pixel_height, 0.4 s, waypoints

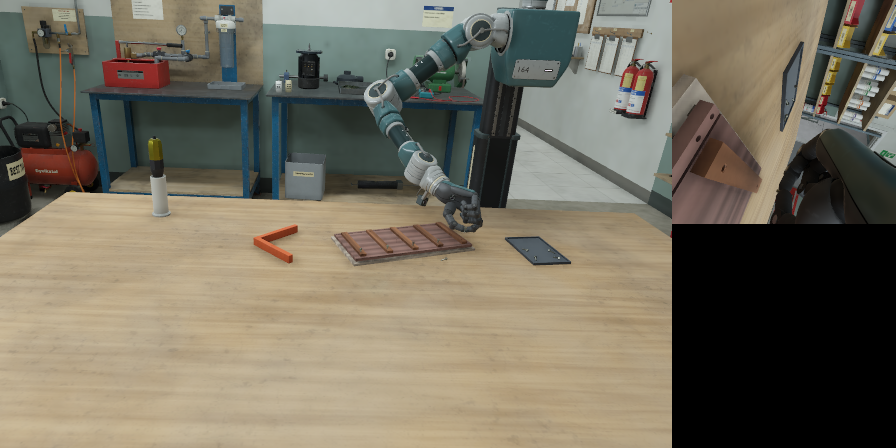R 338 480 1136, -4 48 -87, 100 1 -4, 0, tips 18 39 106, 19 52 108, 7 43 71, -10 41 64, -21 40 58. Base. Camera 527, 2 38 92, 100 -4 0

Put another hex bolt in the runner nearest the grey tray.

R464234039497495499501t500501500i500499499m500500500r500500499l500500499 B500500500
